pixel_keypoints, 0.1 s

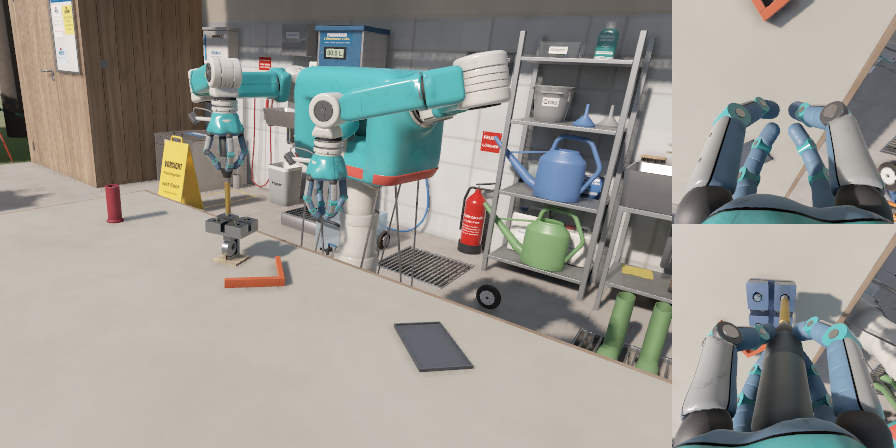R -266 -143 1150, -5 95 32, 90 -10 43, 24, tips 0 -18 122, 19 0 122, 0 19 122, -19 0 123. L -24 -25 1009, -6 95 31, -38 -31 87, 16, tips 0 15 123, 15 0 123, 0 -15 123, -15 0 123. Base. Camera 470, 6 -95 -31

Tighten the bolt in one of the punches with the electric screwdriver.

R389338502384414504396413498t500531477i457501462m500460466r543501458 L491398500486479497490484503t500500500i500500500m500500500r500500500 B500500500
